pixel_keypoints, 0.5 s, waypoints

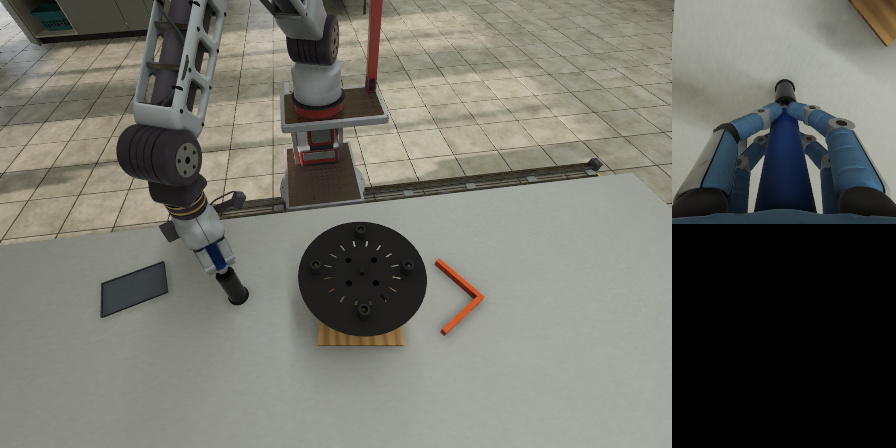R -237 69 604, -1 64 76, 60 61 -51, 4, tips 18 -9 146, 18 11 146, -18 10 146, -18 -9 146. Base. Camera 672, -3 -62 -78

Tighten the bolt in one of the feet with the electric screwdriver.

R342445388365514404369523407t497516492i504475487m504474485r504524486 B500500500
